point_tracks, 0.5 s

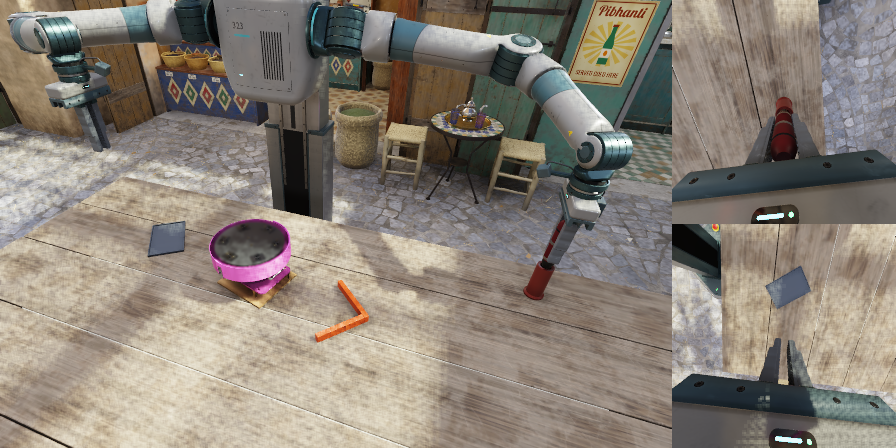R -613 -206 975, -1 81 59, -33 55 -76, 12. L 507 68 872, -2 80 60, 33 -56 76, 30. Base. Camera 698, 2 -81 -59
0: (82.2, 98.0, 0.905)
1: (105.0, 141.8, 0.988)
2: (94.9, 146.6, 0.963)
10: (573.1, 209.8, 0.799)
11: (551.2, 245.5, 0.890)
12: (553.5, 258.7, 0.853)
base: (0.000, 0.000, 0.000)

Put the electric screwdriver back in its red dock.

0: (82.0, 97.8, 0.905)
1: (104.9, 141.7, 0.988)
2: (94.8, 146.5, 0.963)
10: (570.9, 214.0, 0.806)
11: (549.7, 250.4, 0.894)
12: (551.4, 260.9, 0.863)
